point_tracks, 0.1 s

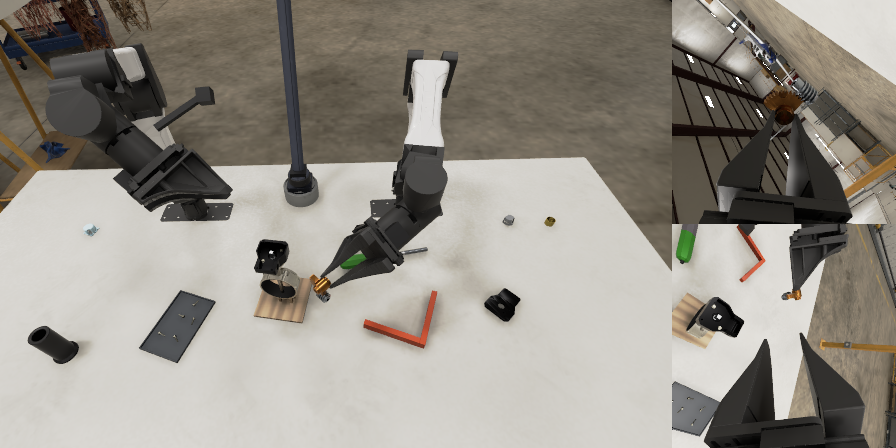R -174 -53 539, 71 67 20, 36 -11 -93, 32. L -8 86 557, -76 60 -25, 62 79 3, 19. Camera 717, -3 -66 -75
0: (159.4, 132.8, 0.515)
1: (221.6, 192.0, 0.563)
2: (223.7, 185.3, 0.514)
10: (384.2, 231.2, 0.587)
11: (337.5, 286.5, 0.558)
12: (322.5, 267.3, 0.556)

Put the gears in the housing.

0: (159.5, 133.0, 0.515)
1: (221.5, 192.2, 0.563)
2: (223.6, 185.4, 0.514)
10: (375.5, 225.9, 0.590)
11: (323.5, 274.7, 0.559)
12: (311.4, 256.8, 0.562)
